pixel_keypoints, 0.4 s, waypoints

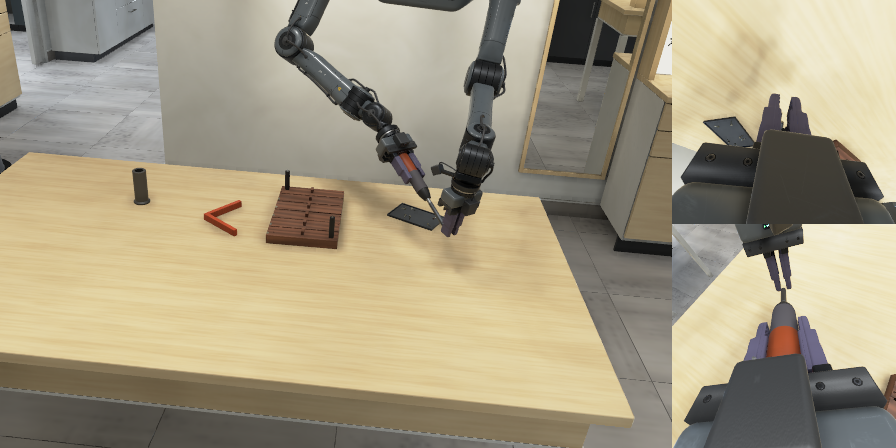R 205 -127 1706, 44 81 -38, -84 23 -49, 34. L 288 14 1626, -16 78 61, -84 22 -50, 12. Base. Camera 893, 6 -88 -48

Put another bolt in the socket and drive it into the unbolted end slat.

R552367504576416499570418509 L625449500 B500500500
